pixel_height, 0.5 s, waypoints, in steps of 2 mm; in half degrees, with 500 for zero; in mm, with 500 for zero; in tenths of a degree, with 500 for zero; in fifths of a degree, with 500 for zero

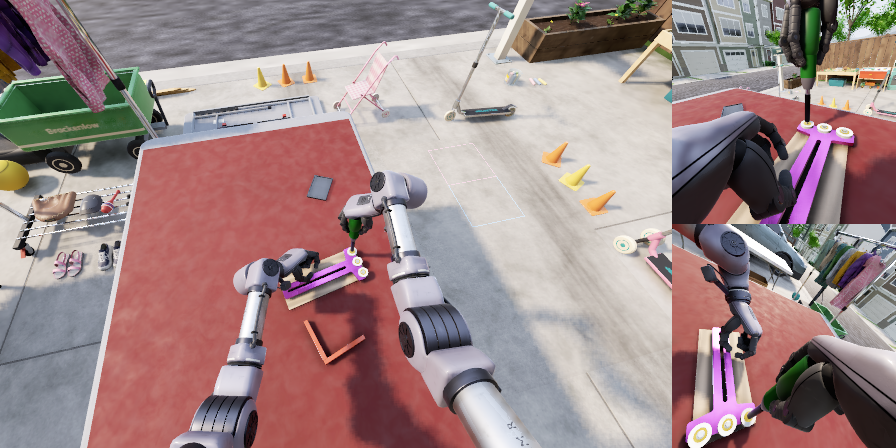R 55 695 416, -3 100 -4, -94 -1 33, 23, tips 15 28 124, 22 65 125, 5 67 125, -12 43 56, -28 40 51. L -68 826 340, 54 84 -7, -32 13 -94, 5, tips 16 -32 108, 22 -60 109, 5 -44 74, -11 -40 66, -27 -38 59. Base. Head 0 58. Camera 1627, 0 85 53, 100 0 0

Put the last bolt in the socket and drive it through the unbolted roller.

R354230463500500500485t503530488i499484494m499485494r500500500l500500500 L314270401500500500499t500500500i500500500m500500500r500500500l500500500 E501500
